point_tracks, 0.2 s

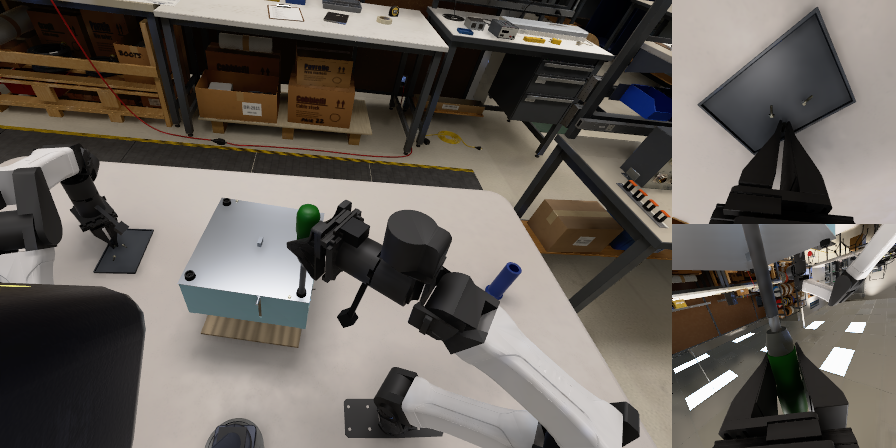R -58 29 531, -81 -43 41, -59 53 -61, 29. L -582 52 869, -12 70 70, -66 47 -58, 7. Camera 1497, 12 -70 -71
0: (361.3, 278.6, 0.482)
1: (308.2, 232.7, 0.546)
2: (288.0, 250.1, 0.516)
10: (94.5, 209.5, 0.785)
11: (107.0, 245.6, 0.862)
12: (117.8, 240.3, 0.877)

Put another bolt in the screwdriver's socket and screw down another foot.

0: (361.3, 278.5, 0.482)
1: (306.2, 234.3, 0.543)
2: (290.1, 248.2, 0.519)
10: (94.8, 209.5, 0.785)
11: (108.3, 244.9, 0.863)
12: (116.7, 240.9, 0.876)
